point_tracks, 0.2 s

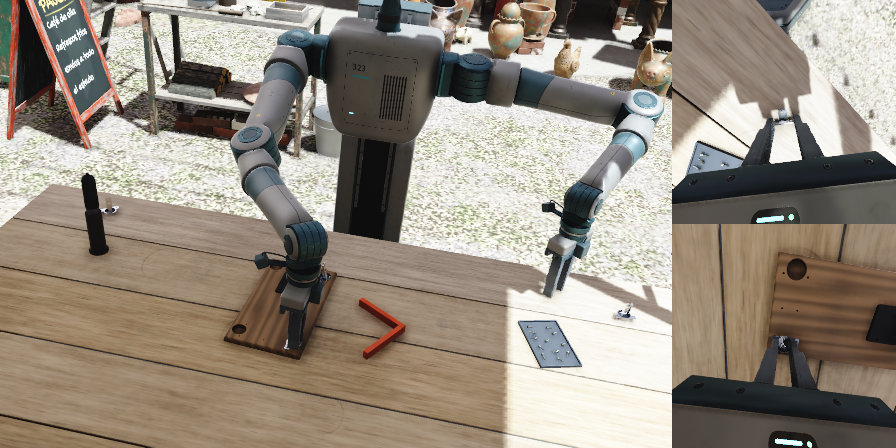R -86 246 1363, -11 83 55, 25 -52 82, 20. L 551 162 1606, -8 84 54, 75 -31 58, 36. Base. Camera 982, 8 -84 -54
0: (299.2, 294.9, 1.297)
1: (291.9, 343.7, 1.347)
2: (297.5, 331.5, 1.379)
10: (565.9, 248.5, 1.541)
11: (559.0, 283.1, 1.622)
12: (546.7, 291.3, 1.589)
base: (0.000, 0.000, 0.000)

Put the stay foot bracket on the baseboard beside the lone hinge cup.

0: (298.8, 295.2, 1.298)
1: (291.4, 343.9, 1.348)
2: (297.1, 331.6, 1.380)
10: (566.4, 247.7, 1.539)
11: (558.4, 283.0, 1.618)
12: (548.3, 289.8, 1.591)
